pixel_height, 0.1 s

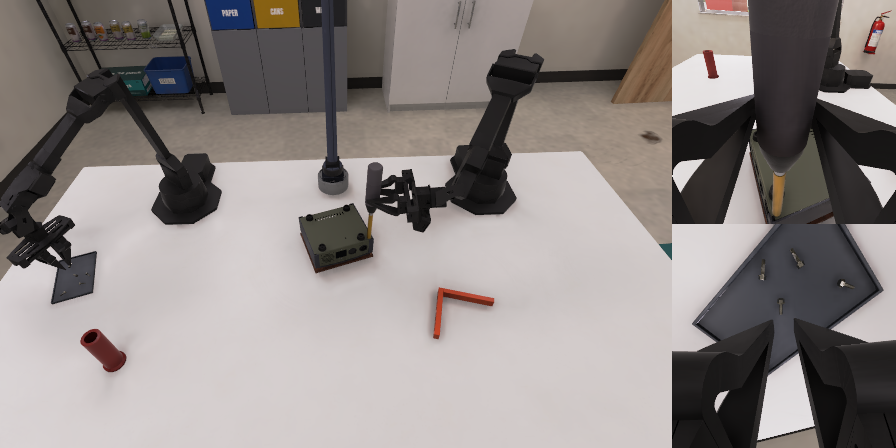R -722 756 610, 0 100 -1, -33 -1 -94, 14. L 70 597 672, -100 9 3, 3 0 100, 35. Camera 810, -2 71 70, 100 2 0

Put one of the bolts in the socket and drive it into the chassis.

R063265047499500501499 L370196214500500500490
